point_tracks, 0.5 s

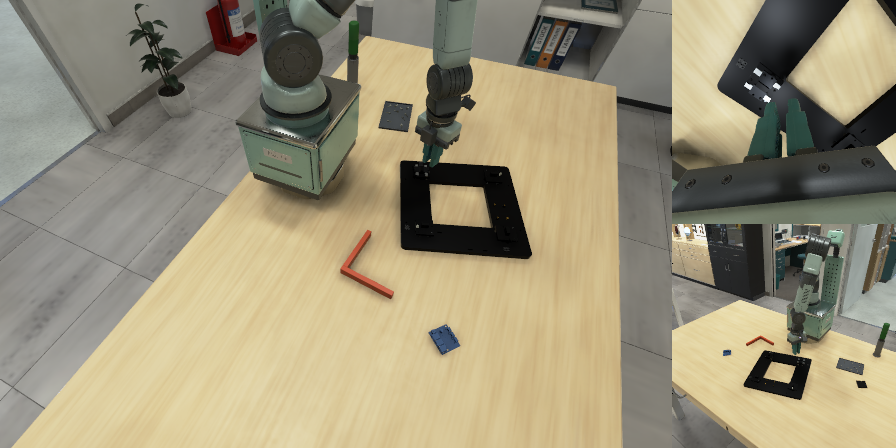R 247 -170 941, 4 60 80, 69 56 -46, 12. Camera 743, -1 -61 -79
0: (438.8, 119.3, 0.845)
1: (425.1, 154.7, 0.948)
2: (435.1, 160.7, 0.934)

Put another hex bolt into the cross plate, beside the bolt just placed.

0: (434.1, 91.0, 0.924)
1: (418.8, 129.7, 1.018)
2: (429.9, 132.9, 1.009)
